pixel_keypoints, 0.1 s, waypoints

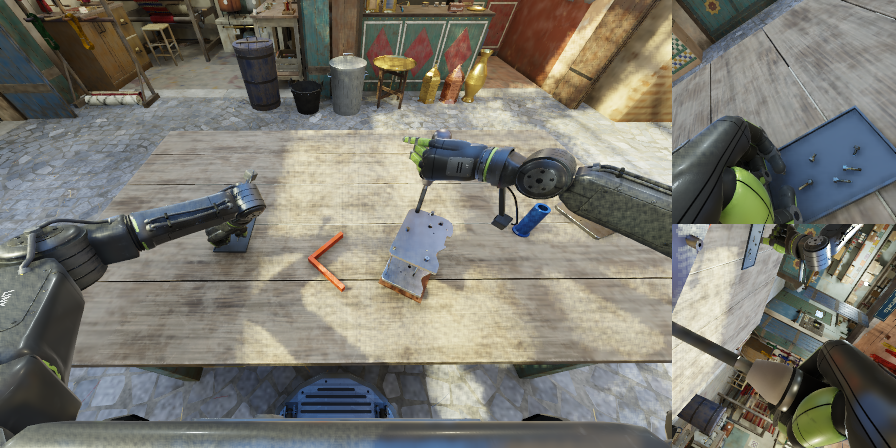R 189 -152 528, -14 -53 83, -98 16 -7, 0, tips 15 41 123, 21 47 124, 4 45 121, -12 47 122, -27 89 109. L -298 38 695, 0 51 86, 100 0 0, 5, tips 18 -32 107, 18 -61 108, 6 -44 74, -10 -40 66, -22 -39 59. Base. Head 0 50. Camera 588, 0 -64 -77

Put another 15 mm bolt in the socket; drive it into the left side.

R613426501588396501579398501t509525489i497475485m500499499r500500500l500500500 L380484501401518501395518501t500500501i500500500m500499499r500499500l500500499 B500500500 E502500
